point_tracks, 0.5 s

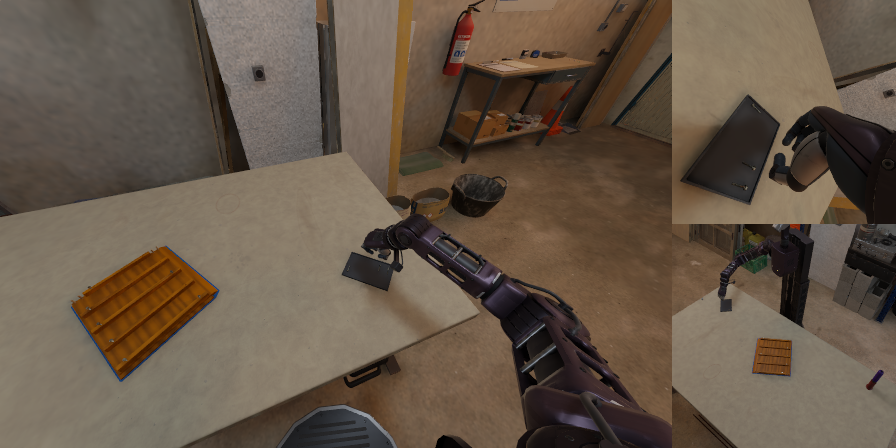R 122 93 693, 20 57 80, -84 -33 44, 6, tips 15 26 91, 15 52 91, 6 36 62, -8 34 55, -18 33 50. Base. Head -5 45. Camera 631, 0 -70 -71
0: (372.6, 232.8, 0.597)
1: (379.1, 255.6, 0.687)
2: (371.4, 252.3, 0.699)
3: (0.015, 0.026, 0.091)
4: (0.015, 0.052, 0.091)
5: (0.006, 0.036, 0.062)
6: (-0.008, 0.034, 0.055)
7: (-0.018, 0.033, 0.050)
base: (0.000, 0.000, 0.000)
head: (-0.091, 0.794)

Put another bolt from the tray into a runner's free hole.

0: (387.3, 223.9, 0.629)
1: (384.6, 255.3, 0.701)
2: (377.4, 251.2, 0.713)
5: (0.005, 0.037, 0.062)
7: (-0.017, 0.033, 0.049)
